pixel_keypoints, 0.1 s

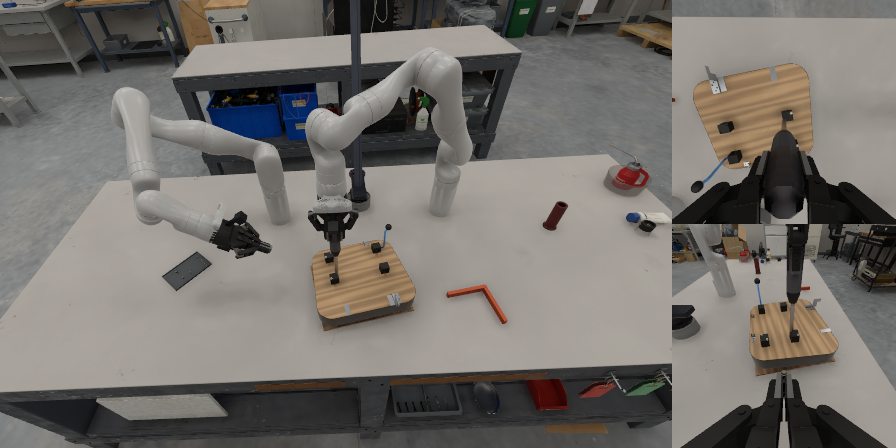R -216 68 961, 85 36 38, 2 71 -71, 2. L -4 25 896, 4 72 69, -100 5 1, 30. Camera 929, -5 -71 -71

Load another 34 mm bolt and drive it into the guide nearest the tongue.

R387512500427530497426535503 L495465505491514506505514505
